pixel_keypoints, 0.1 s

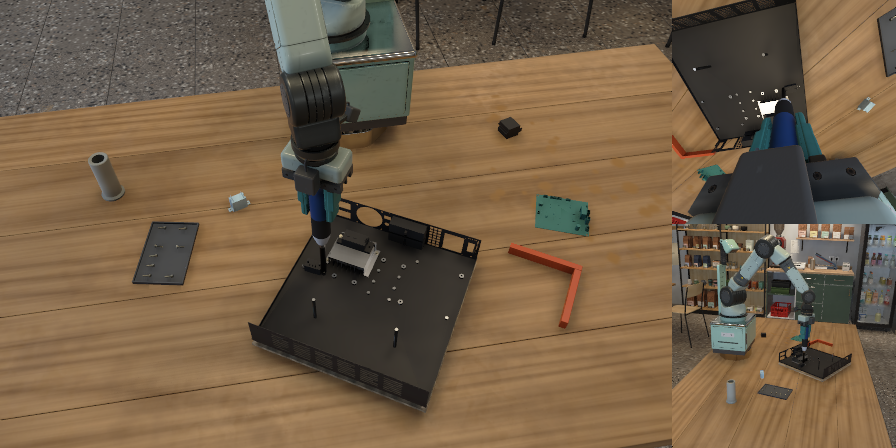R -25 -26 929, 2 64 77, -92 -29 27, 32. Camera 892, -2 -64 -76

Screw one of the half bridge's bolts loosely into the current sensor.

R479393503494480504470469501
